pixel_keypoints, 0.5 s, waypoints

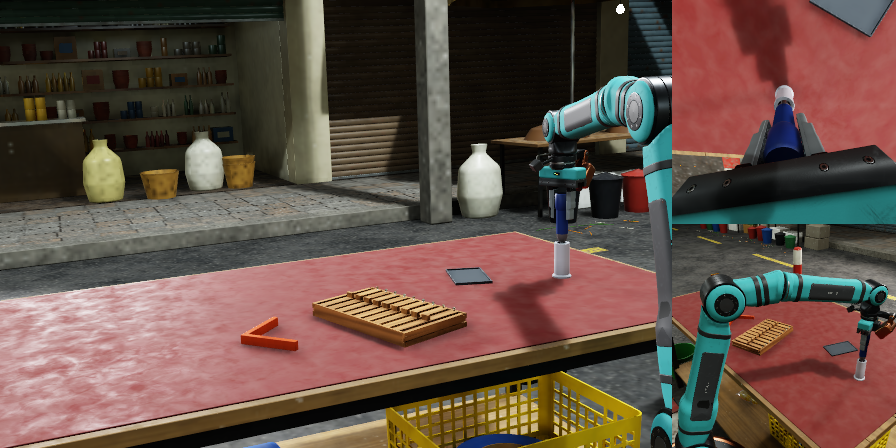R 582 -26 1954, 5 98 18, -62 -11 78, 35. Base. Camera 532, -5 -98 -19

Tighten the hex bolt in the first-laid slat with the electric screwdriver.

R720358482727430484711428480 B500500500
